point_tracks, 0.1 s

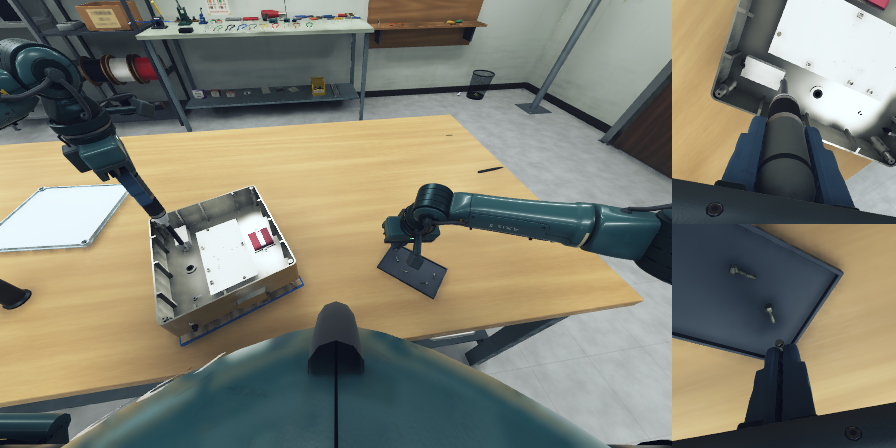R 156 53 621, -8 42 91, -100 1 -10, 2. L -375 -58 465, 1 66 75, 64 57 -51, 29. Base. Head 0 48. Camera 531, 0 -67 -74
0: (413.2, 224.3, 0.513)
1: (399.7, 243.4, 0.622)
2: (391.5, 243.6, 0.620)
10: (92.2, 134.1, 0.375)
11: (142.9, 199.3, 0.453)
12: (136.9, 186.3, 0.478)
base: (0.000, 0.000, 0.000)
head: (0.000, 0.839)

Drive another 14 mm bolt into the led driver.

0: (402.3, 217.9, 0.509)
1: (388.4, 241.6, 0.614)
2: (380.7, 239.6, 0.614)
10: (75.4, 110.8, 0.350)
11: (131.9, 182.0, 0.431)
12: (127.8, 172.8, 0.450)
